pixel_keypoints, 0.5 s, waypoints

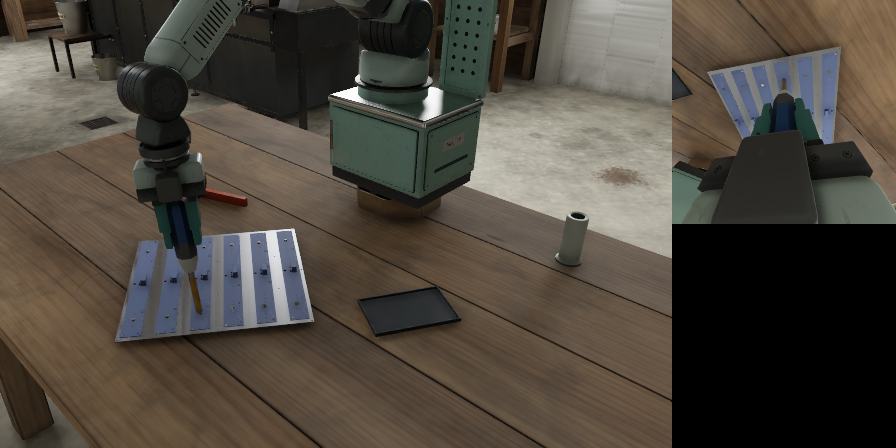R -233 19 904, 7 89 45, -98 14 -12, 31. Camera 609, 0 -88 -48

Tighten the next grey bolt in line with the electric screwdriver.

R332406500354514498340517502
